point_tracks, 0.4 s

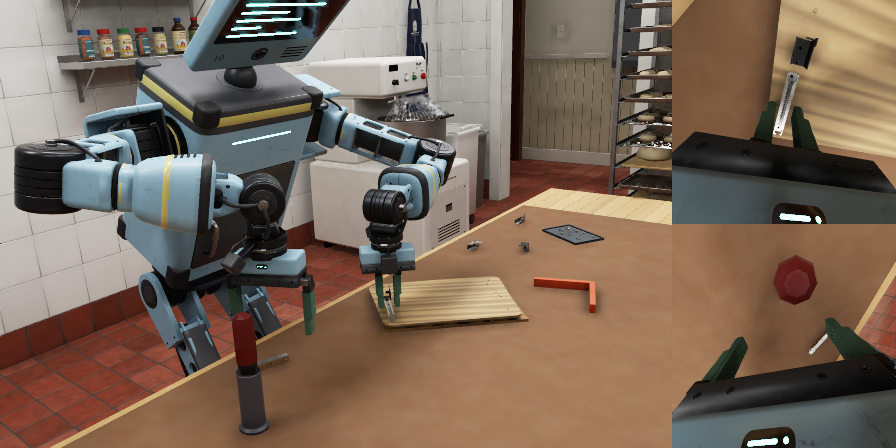R -100 160 1024, 7 96 28, -96 -2 28, 110. L 113 163 1354, 7 96 28, 100 -8 3, 23. Base. Camera 1352, -6 -96 -29
0: (266.0, 252.2, 0.990)
1: (311.4, 325.0, 1.006)
2: (236.3, 320.1, 1.042)
10: (385.5, 246.4, 1.320)
11: (397.9, 298.9, 1.355)
12: (377.9, 300.6, 1.353)
base: (0.000, 0.000, 0.000)

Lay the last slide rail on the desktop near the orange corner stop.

10: (385.2, 242.2, 1.317)
11: (397.7, 294.9, 1.352)
12: (377.6, 296.6, 1.351)
